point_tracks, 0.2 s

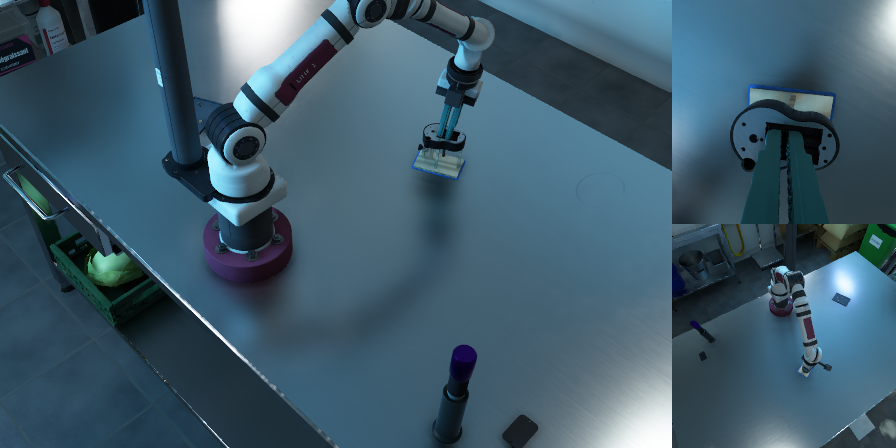R 230 -193 1577, -12 65 75, 92 36 -17, 5. Camera 1102, 1 -69 -73
0: (458.6, 85.7, 1.487)
1: (439.1, 128.7, 1.579)
2: (450.3, 132.8, 1.575)

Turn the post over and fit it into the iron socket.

0: (459.1, 86.4, 1.487)
1: (440.7, 129.8, 1.578)
2: (449.6, 133.1, 1.575)
